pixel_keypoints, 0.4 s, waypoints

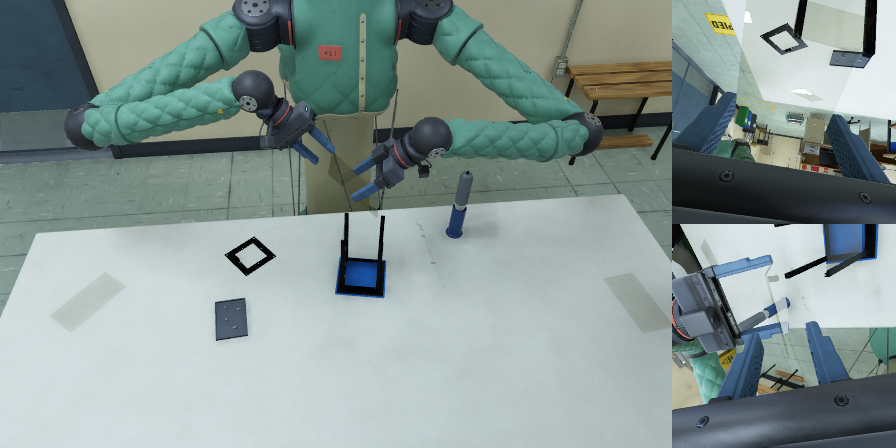R -33 -163 1196, 67 55 49, -73 42 53, 41. L 53 -98 1236, -73 43 53, -8 71 -70, 85. Base. Camera 1114, -1 -70 -72

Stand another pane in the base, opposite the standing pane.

R462360518504404523492416512 L561400500520457504522419496 B500500500
